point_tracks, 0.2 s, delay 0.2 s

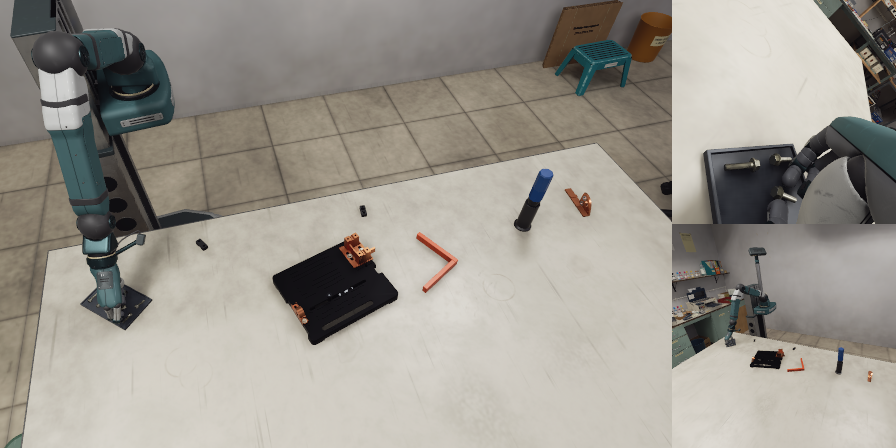R -530 214 1187, -9 62 78, 17 78 -61, 7, tips 18 31 106, 18 63 108, 7 44 74. Base. Camera 1047, 0 -65 -76
0: (107.3, 283.8, 1.094)
1: (121.3, 304.6, 1.195)
2: (120.2, 314.3, 1.179)
3: (0.018, 0.031, 0.106)
4: (0.018, 0.063, 0.108)
5: (0.007, 0.044, 0.074)
base: (0.000, 0.000, 0.000)

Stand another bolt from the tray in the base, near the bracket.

0: (107.4, 283.9, 1.094)
1: (121.1, 305.9, 1.193)
2: (120.3, 313.0, 1.181)
3: (0.018, 0.036, 0.106)
4: (0.019, 0.056, 0.108)
